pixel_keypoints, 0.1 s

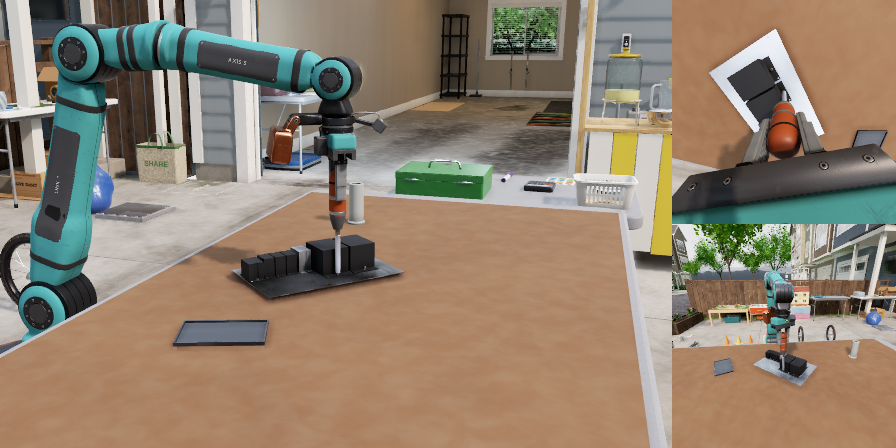R 3 -64 1433, 1 97 25, 25 24 -94, 35. Camera 475, 0 -97 -25

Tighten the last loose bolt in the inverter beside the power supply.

R500364500498449497503456504
